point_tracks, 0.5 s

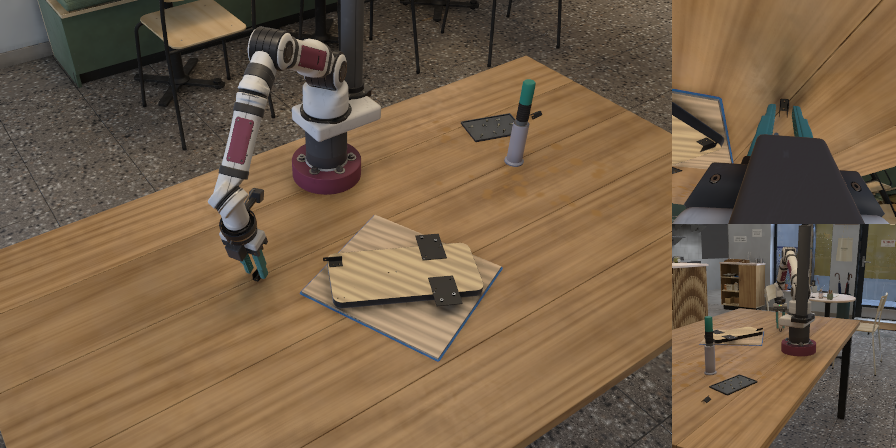R -165 95 1449, 11 58 81, -90 -29 33, 24. Camera 1045, 0 -76 -65
0: (242.3, 236.2, 1.352)
1: (264.4, 272.2, 1.442)
2: (246.0, 265.6, 1.456)

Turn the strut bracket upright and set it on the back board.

0: (244.8, 239.5, 1.364)
1: (266.5, 275.0, 1.453)
2: (248.3, 268.4, 1.468)
